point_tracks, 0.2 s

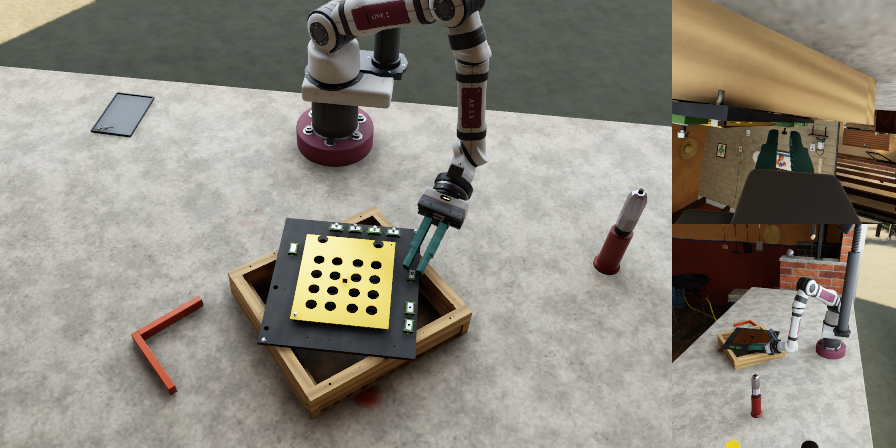R 135 69 1130, -46 83 -33, 88 36 -31, 13. Camera 966, 0 -68 -73
0: (442.6, 206.1, 1.170)
1: (405.3, 260.0, 1.136)
2: (423.0, 267.4, 1.125)

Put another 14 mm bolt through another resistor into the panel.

0: (443.3, 202.5, 1.163)
1: (405.7, 256.6, 1.129)
2: (423.6, 264.0, 1.119)
